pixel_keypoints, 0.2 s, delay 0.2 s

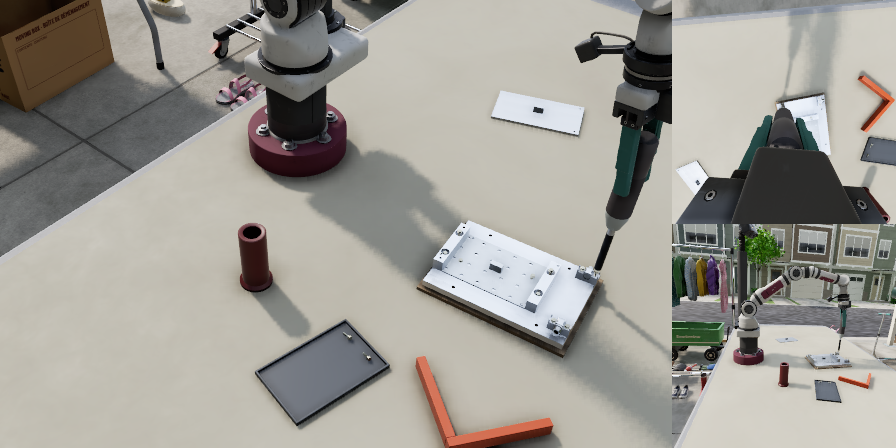R 370 -57 947, 8 79 61, -76 44 -48, 33. Camera 821, 1 -72 -69

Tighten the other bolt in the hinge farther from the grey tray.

R809302503798425494789436511
